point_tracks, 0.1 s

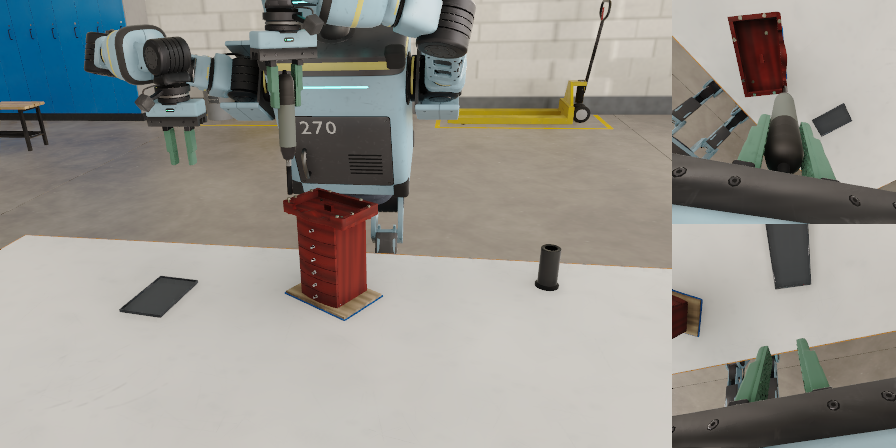R -321 -138 1153, 5 92 39, -98 -3 19, 29. L -92 -227 1004, 1 93 36, -88 18 -45, 32. Base. Camera 575, -4 -92 -38
0: (173.4, 100.3, 1.107)
1: (193.4, 157.8, 1.148)
2: (171.7, 157.6, 1.158)
10: (282.1, 30.1, 0.961)
11: (271.8, 100.5, 0.993)
12: (297.6, 98.3, 1.016)
base: (0.000, 0.000, 0.000)

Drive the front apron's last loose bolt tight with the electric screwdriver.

0: (173.5, 100.3, 1.107)
1: (193.4, 157.8, 1.148)
2: (171.7, 157.6, 1.158)
10: (281.7, 31.6, 0.962)
11: (273.8, 101.6, 0.996)
12: (294.7, 99.8, 1.015)
